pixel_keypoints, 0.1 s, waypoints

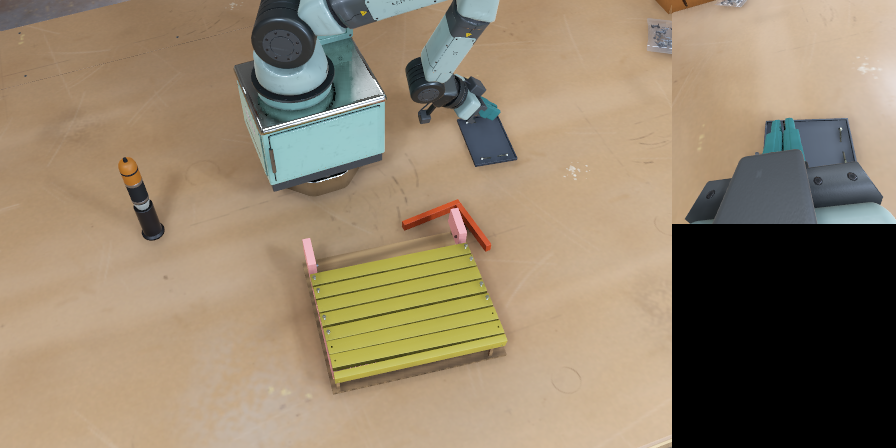R 345 -251 1651, 74 18 65, 32 75 -57, 6. Camera 1219, -5 -62 -78

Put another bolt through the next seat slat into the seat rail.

R634320450666348450667358454
